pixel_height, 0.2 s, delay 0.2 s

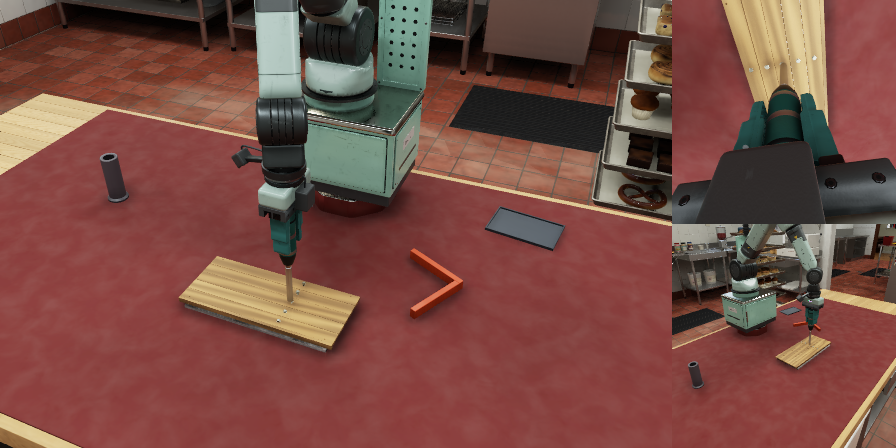R -85 643 847, -1 100 1, -39 1 -92, 32. Camera 811, 0 59 81, 100 1 0

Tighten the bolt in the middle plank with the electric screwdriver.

R288240164500500499468
